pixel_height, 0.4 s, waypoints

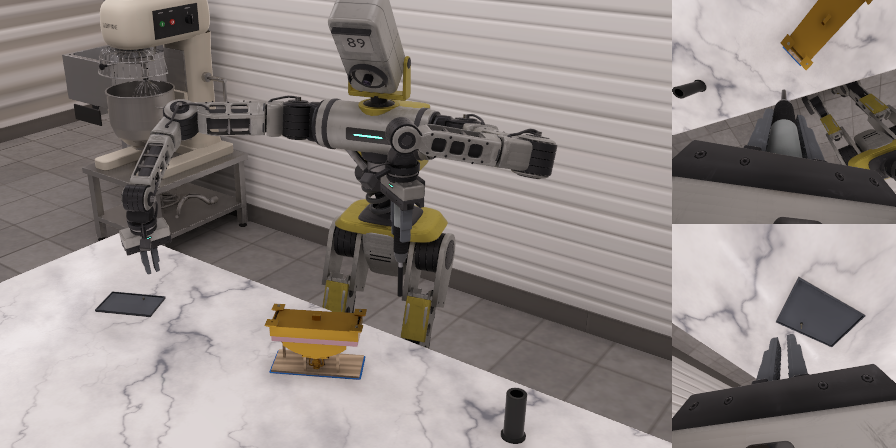R -471 925 1820, 1 98 21, -89 11 -45, 11. L 122 713 1545, -1 100 0, -36 0 93, 31. Base. Camera 1031, -1 41 91, 100 2 0

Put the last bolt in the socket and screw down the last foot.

R140281052503510515500 L400231318500500500490 B500500500
